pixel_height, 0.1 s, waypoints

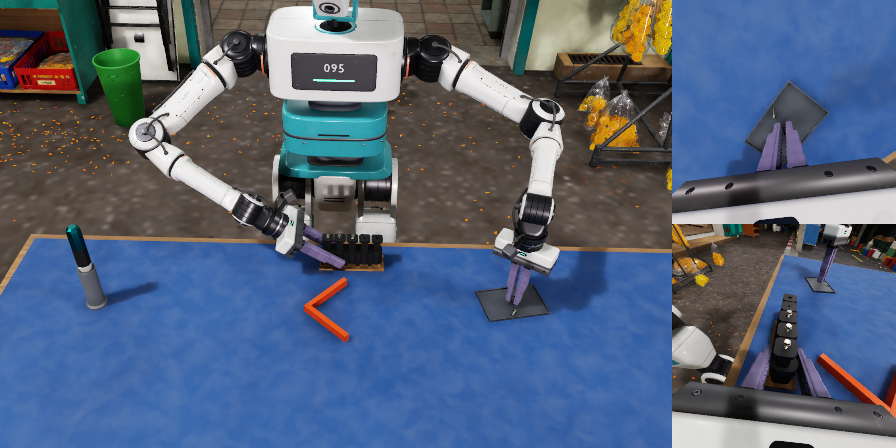R 17 1055 1155, 84 55 -1, -2 0 -100, 41. L 425 1054 1018, 1 100 0, -82 1 57, 8. Base. Camera 1082, 1 64 77, 100 -1 0

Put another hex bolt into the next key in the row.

R338255027500501500460 L513295027500500500492 B500500500
